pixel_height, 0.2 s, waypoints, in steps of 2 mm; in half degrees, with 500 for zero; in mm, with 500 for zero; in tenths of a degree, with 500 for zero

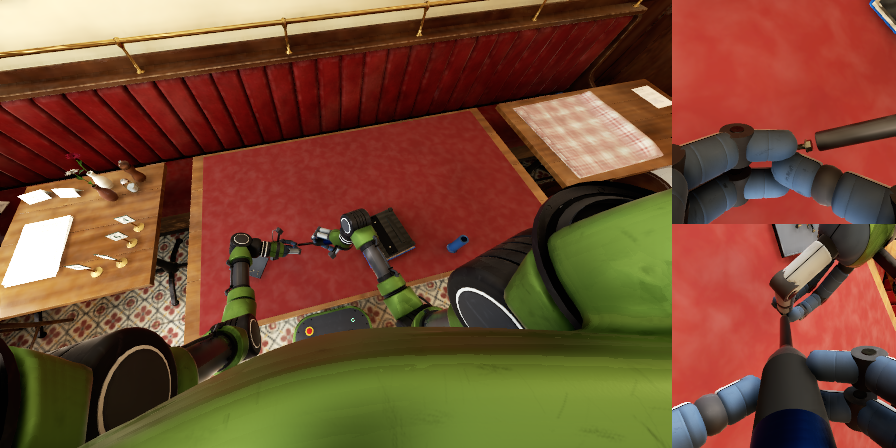R -69 818 326, -76 63 16, -55 -75 37, 19, tips 0 -18 127, 12 20 131, -12 16 130. L -170 906 343, 51 76 39, 83 -31 -47, 0, tips 0 3 127, 12 -2 129, -12 -3 130. Base. Camera 1737, 0 90 45, 100 0 0

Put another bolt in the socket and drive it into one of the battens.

R317241460500500500485t500514492i500486494m500489493 L296245417500500500500t500496497i500503498m500504497 B500500500
